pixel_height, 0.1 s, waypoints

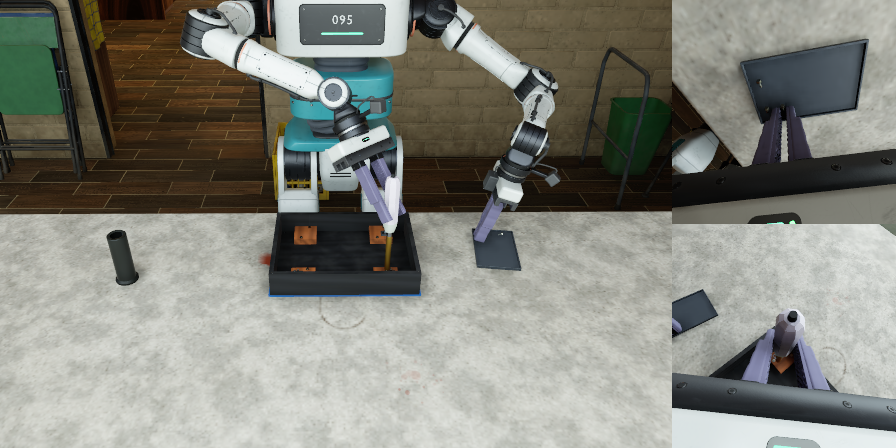R 111 608 950, 43 77 -47, -74 0 -68, 28. L 340 764 1101, -25 97 4, -14 1 -99, 8. Base. Camera 781, 0 56 83, 100 0 0

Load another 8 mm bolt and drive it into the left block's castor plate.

R391212173500500500472 L479233018500499500492 B500500500
